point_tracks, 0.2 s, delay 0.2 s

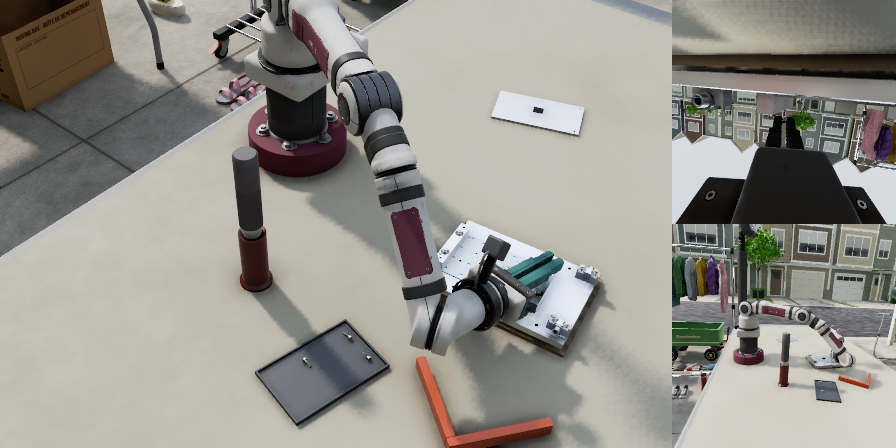R 297 54 1053, 74 -28 61, -65 -53 54, 6. Camera 821, 1 -72 -69
0: (496.4, 290.9, 0.979)
1: (556.6, 267.0, 1.046)
2: (541.5, 256.6, 1.060)

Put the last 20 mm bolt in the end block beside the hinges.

0: (496.1, 293.7, 0.982)
1: (554.5, 268.6, 1.050)
2: (542.9, 260.6, 1.061)
